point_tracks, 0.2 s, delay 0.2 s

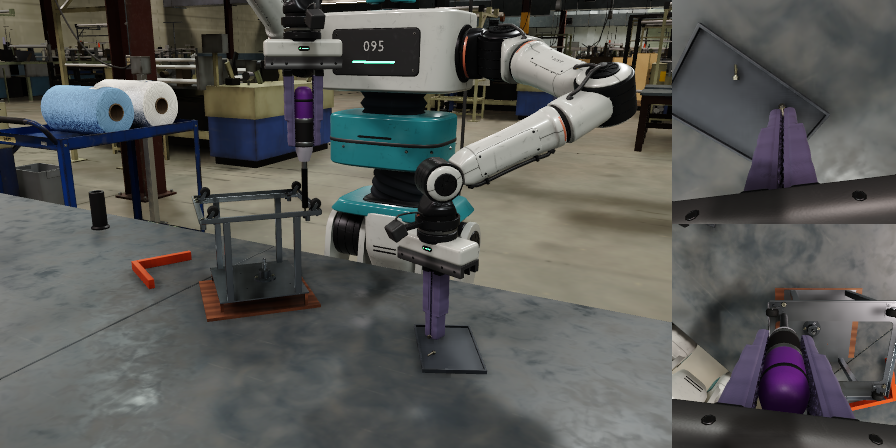R -56 -150 1007, 0 96 28, -99 4 -15, 32. L 166 177 959, 4 95 32, -66 -22 72, 2. Base. Camera 459, 0 -96 -29
0: (301.9, 67.0, 0.974)
1: (317.8, 137.3, 1.011)
2: (288.1, 137.9, 1.003)
10: (435.5, 262.1, 0.921)
11: (429.0, 326.1, 0.966)
12: (439.2, 330.6, 0.951)
base: (0.000, 0.000, 0.000)

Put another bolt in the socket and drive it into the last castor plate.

0: (301.9, 70.6, 0.975)
1: (315.1, 140.7, 1.012)
2: (291.0, 141.3, 1.005)
10: (436.5, 249.1, 0.915)
11: (429.5, 314.0, 0.961)
12: (438.7, 318.1, 0.947)
